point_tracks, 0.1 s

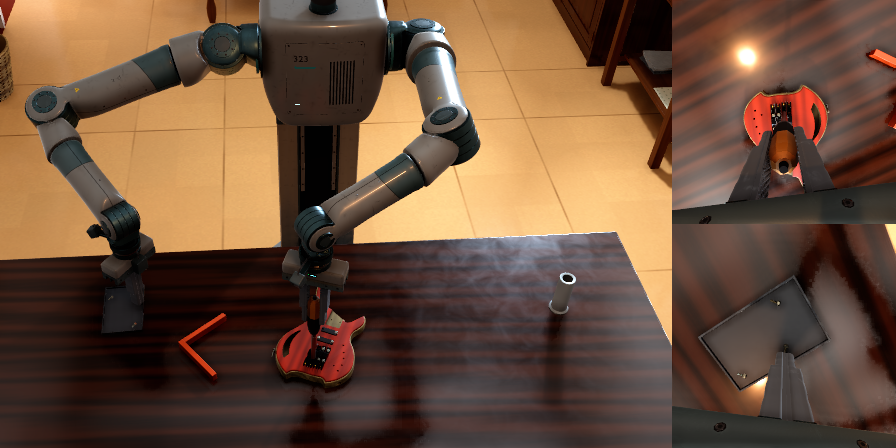R -483 181 1993, -2 72 69, 53 -58 62, 0. L -47 198 1771, -3 73 69, -97 -20 17, 27. Base. Camera 1547, 3 -72 -69
0: (128.9, 263.3, 1.911)
1: (133.6, 299.9, 1.987)
2: (139.2, 294.7, 2.000)
10: (314.3, 276.7, 1.689)
11: (302.9, 312.1, 1.775)
12: (323.9, 317.0, 1.767)
base: (0.000, 0.000, 0.000)

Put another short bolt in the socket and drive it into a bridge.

0: (128.9, 263.3, 1.911)
1: (133.5, 300.0, 1.987)
2: (139.3, 294.6, 2.000)
10: (314.0, 277.2, 1.688)
11: (308.6, 314.1, 1.772)
12: (317.5, 316.1, 1.769)
